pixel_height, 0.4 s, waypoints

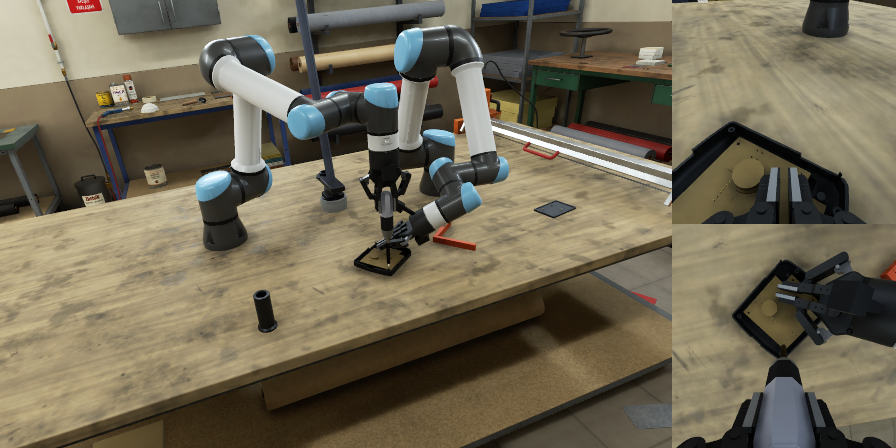R 88 469 1036, 0 100 0, 99 0 15, 31. L 88 641 1128, -86 50 8, 9 -1 100, 6. Camera 684, -4 45 89, 100 9 0

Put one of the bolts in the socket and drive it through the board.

R385203211500500500490 L384243038500500500502
